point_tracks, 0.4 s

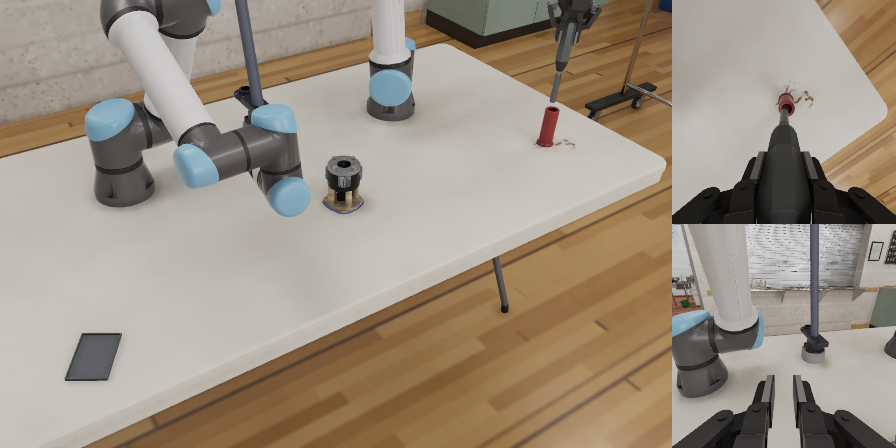R -181 -168 1432, -35 -43 83, 93 -21 29, 17. L 599 -490 1723, -1 80 60, 99 10 -11, 32. Camera 985, 1 -79 -61
0: (265.6, 164.7, 1.332)
1: (242.3, 146.1, 1.426)
2: (259.0, 143.1, 1.437)
10: (577.6, -13.5, 1.651)
11: (577.2, 34.1, 1.721)
12: (556.6, 32.8, 1.726)

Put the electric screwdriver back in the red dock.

0: (265.7, 164.6, 1.332)
1: (242.4, 146.1, 1.426)
2: (259.1, 143.1, 1.437)
10: (579.2, -10.4, 1.659)
11: (576.8, 36.8, 1.729)
12: (560.4, 35.7, 1.734)
